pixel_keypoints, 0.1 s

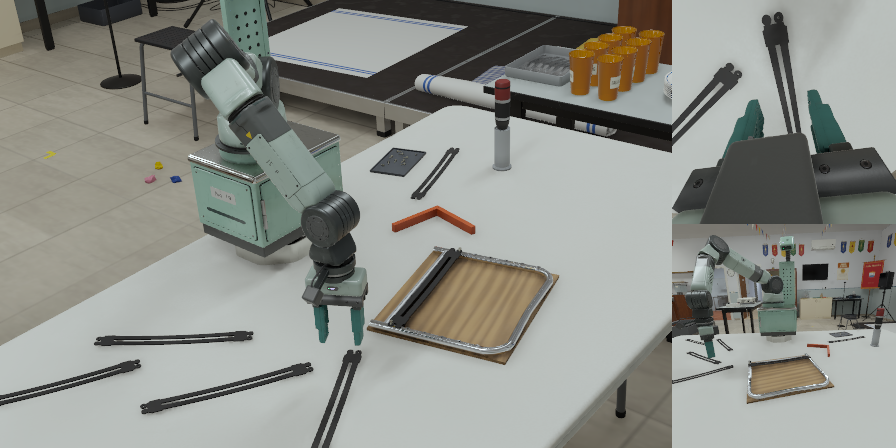R 9 187 1570, 8 88 47, 97 4 -24, 50. Camera 1006, -8 -88 -47

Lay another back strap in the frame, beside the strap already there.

R499577499486664498521669499
